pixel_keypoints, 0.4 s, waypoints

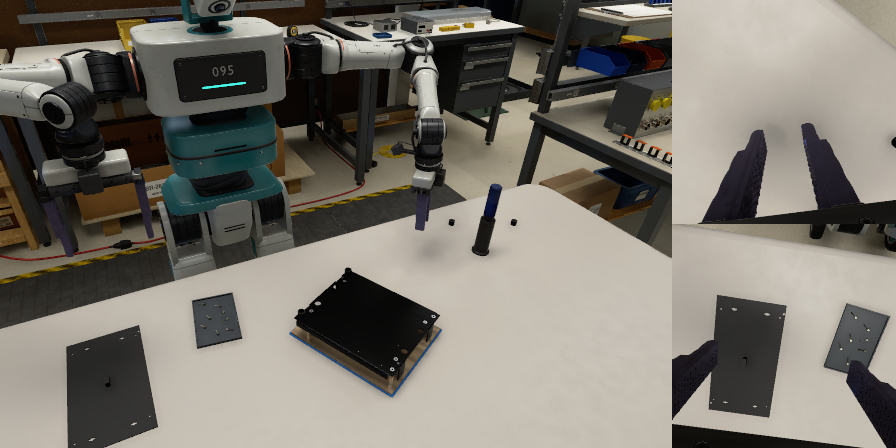R -424 28 863, -3 82 57, 89 -23 38, 128. L 233 -8 1244, 2 82 57, 37 -53 76, 36. Base. Camera 782, 2 -82 -57

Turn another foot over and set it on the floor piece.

R258438500231536500316507500 L586436515593480516592499517
